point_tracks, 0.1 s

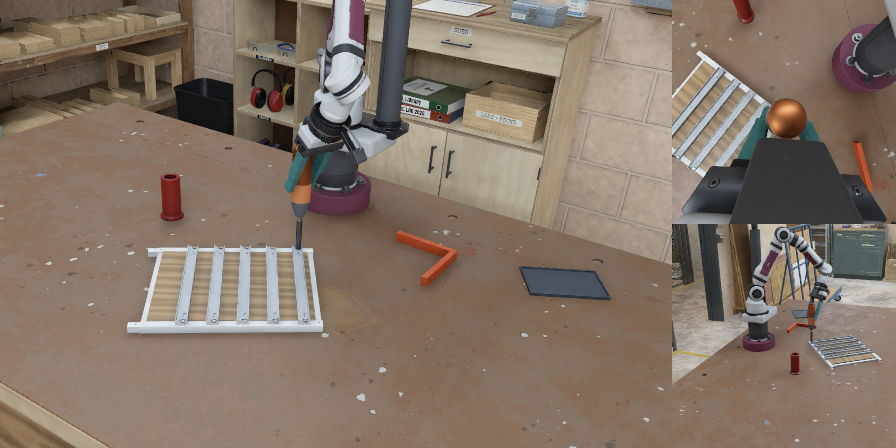R -64 -76 1304, -34 61 72, 79 -24 57, 37. Camera 690, 6 -89 -46
0: (321.2, 135.6, 1.218)
1: (287.3, 184.5, 1.288)
2: (312.4, 178.2, 1.320)

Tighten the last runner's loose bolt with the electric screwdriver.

0: (315.3, 136.6, 1.207)
1: (286.1, 184.6, 1.284)
2: (307.1, 177.9, 1.310)
